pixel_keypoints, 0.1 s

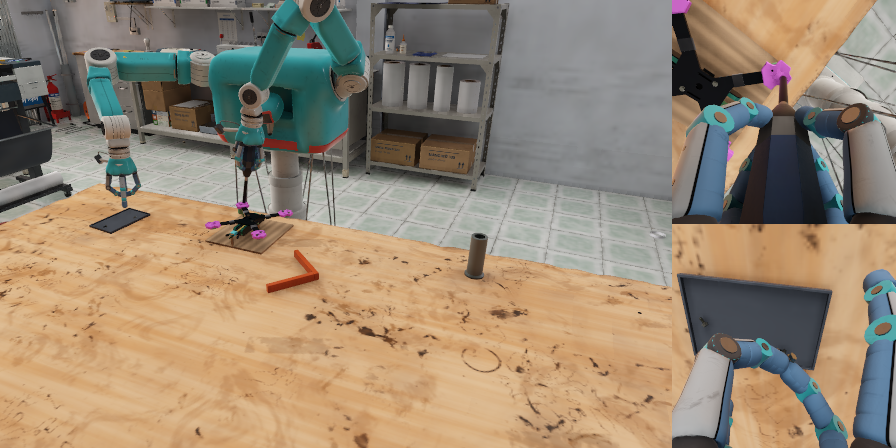R -652 -85 1467, -5 92 38, 93 -10 36, 0, tips 0 -5 111, 76 0 122, 0 6 110, -75 0 122. L -261 -173 1401, -18 85 50, -85 -39 35, 27, tips 0 20 122, 20 0 122, 0 -20 122, -20 0 122. Base. Camera 635, 0 -90 -44

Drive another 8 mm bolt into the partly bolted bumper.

R287397497289455493296453496t500507495i501500500m500486487r500500500 L423359495411410495420417500t500475484i465498474m500536473r535498474 B500500500
